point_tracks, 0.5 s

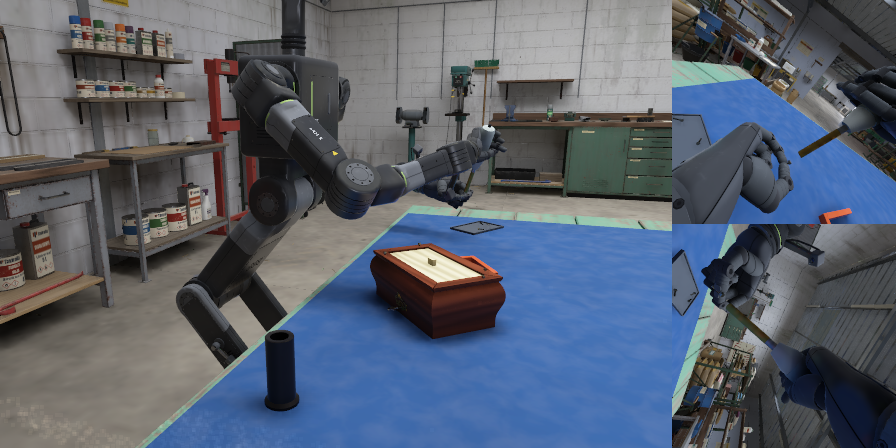R 434 -188 1331, 96 2 29, -24 -50 83, 0, tips 18 66 115, 21 78 126, 4 42 122, -12 59 120, -28 66 108. L 357 -67 1428, 20 52 -83, -98 6 -20, 0, tips 18 -41 106, 19 -53 107, 6 -45 63, -10 -43 56, -22 -42 51. Base. Camera 401, -1 -97 -24
0: (459.2, 148.8, 1.296)
1: (501.3, 153.2, 1.323)
2: (497.4, 150.3, 1.340)
3: (0.018, 0.066, 0.115)
4: (0.021, 0.078, 0.126)
5: (0.004, 0.042, 0.122)
6: (-0.012, 0.059, 0.120)
7: (-0.028, 0.066, 0.108)
10: (444.7, 180.3, 1.527)
11: (457.6, 199.5, 1.426)
12: (464.1, 199.2, 1.430)
13: (0.018, -0.041, 0.106)
14: (0.019, -0.053, 0.107)
15: (0.006, -0.045, 0.063)
16: (-0.010, -0.043, 0.056)
17: (-0.022, -0.042, 0.051)
base: (0.000, 0.000, 0.000)

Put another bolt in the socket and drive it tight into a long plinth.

0: (459.4, 148.5, 1.296)
1: (501.4, 153.2, 1.323)
2: (497.5, 150.3, 1.340)
3: (0.019, 0.084, 0.103)
4: (0.021, 0.074, 0.126)
5: (0.005, 0.035, 0.117)
6: (-0.012, 0.060, 0.120)
7: (-0.028, 0.065, 0.108)
10: (445.5, 178.1, 1.522)
11: (458.5, 197.3, 1.421)
12: (465.1, 196.9, 1.425)
13: (0.021, -0.056, 0.096)
14: (0.022, -0.037, 0.095)
16: (-0.010, -0.043, 0.055)
